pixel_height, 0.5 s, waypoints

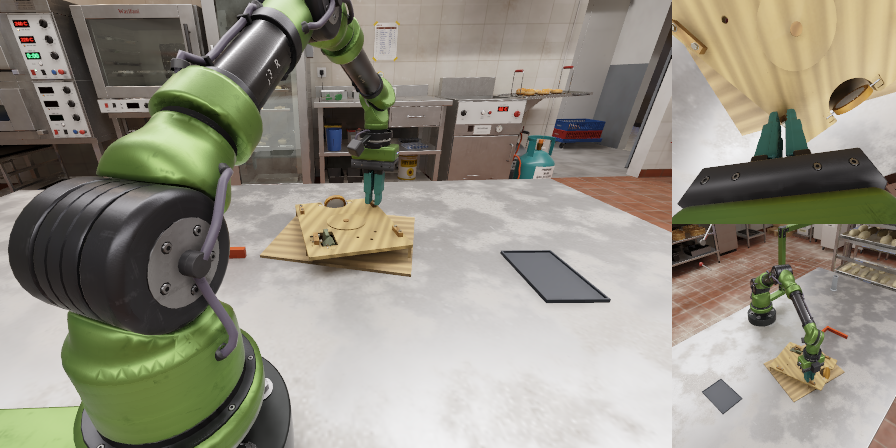R 84 254 680, 0 100 0, -92 0 38, 11. Camera 314, -1 43 90, 100 1 0

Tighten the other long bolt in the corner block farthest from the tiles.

R374197059500410500500
